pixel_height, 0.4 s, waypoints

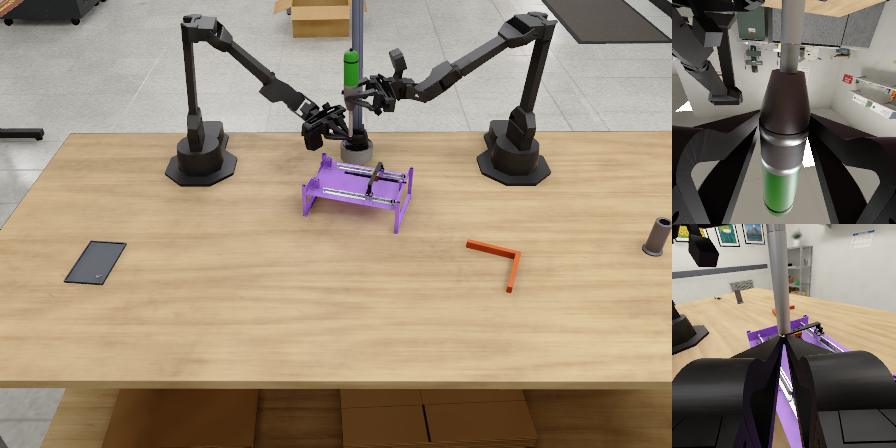R 25 786 1345, 72 18 -67, -68 1 -73, 2. L 25 656 1337, -97 -10 -23, 23 -1 -97, 36. Camera 956, -1 63 78, 100 1 0

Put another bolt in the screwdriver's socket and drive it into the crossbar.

R347136171500500499498 L346095294499501498490
